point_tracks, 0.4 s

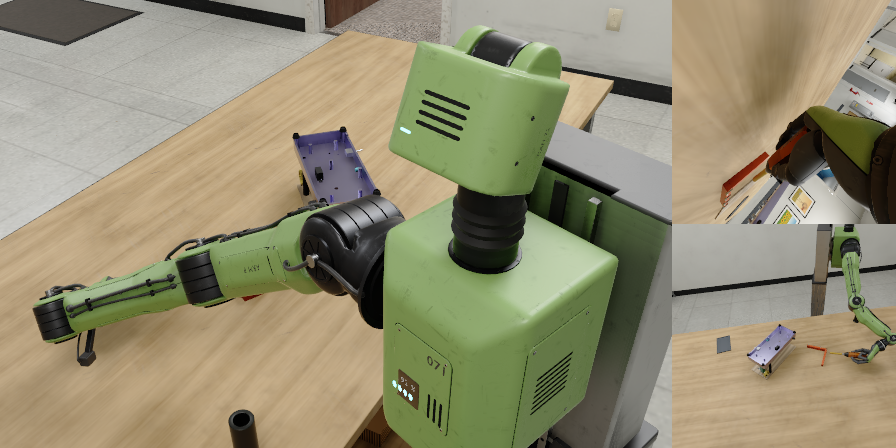R -345 131 1337, 84 -14 52, -53 -8 84, 20, tips 16 29 124, 24 63 125, 6 65 124, -10 43 56. Base. Camera 937, -4 -81 -58
0: (90.5, 304.5, 1.275)
1: (158.1, 293.4, 1.320)
2: (151.5, 290.0, 1.354)
3: (0.016, 0.029, 0.124)
4: (0.024, 0.063, 0.125)
5: (0.006, 0.065, 0.124)
6: (-0.010, 0.043, 0.056)
base: (0.000, 0.000, 0.000)

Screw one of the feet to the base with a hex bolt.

0: (90.5, 304.1, 1.274)
1: (156.9, 292.5, 1.325)
2: (152.7, 290.3, 1.347)
3: (0.017, 0.057, 0.113)
4: (0.021, 0.048, 0.120)
5: (0.006, 0.050, 0.118)
6: (-0.010, 0.042, 0.056)
